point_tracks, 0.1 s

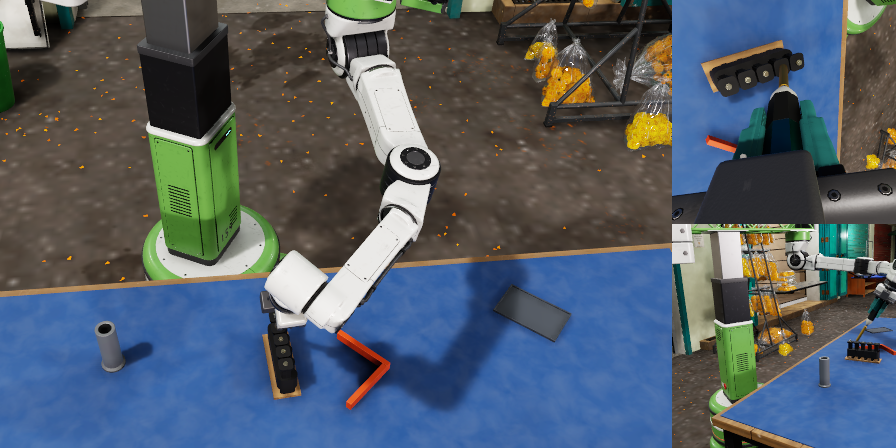R -95 156 1357, -14 31 94, -17 -94 28, 30. Base. Camera 1275, 5 -73 -68
0: (288.2, 294.9, 1.244)
1: (284.7, 322.8, 1.350)
2: (280.7, 296.0, 1.364)
base: (0.000, 0.000, 0.000)

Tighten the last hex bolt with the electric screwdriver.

0: (287.5, 285.5, 1.241)
1: (283.2, 307.9, 1.350)
2: (281.5, 297.1, 1.356)
